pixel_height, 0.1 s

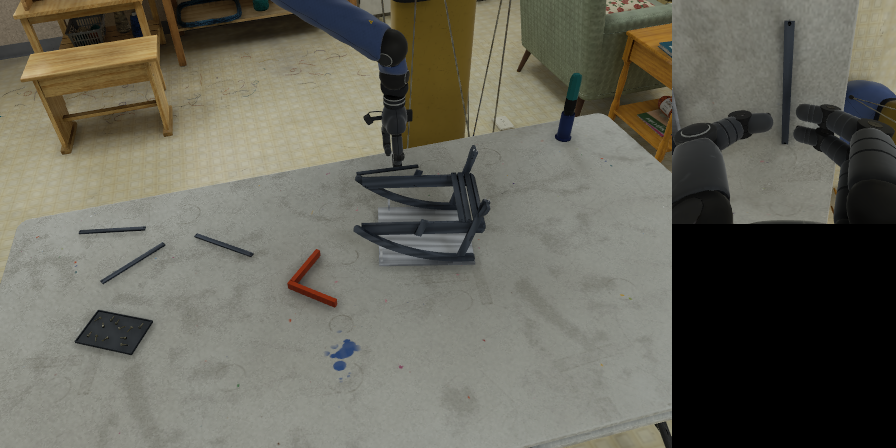R 102 993 1394, 0 100 0, -8 0 100, 25, tips 0 -25 159, 15 23 161, -15 23 161. Base. Camera 1038, -5 66 75, 100 7 0

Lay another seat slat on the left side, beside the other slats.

R390160033500498500501t500500500i500500500m500500500 B500500500
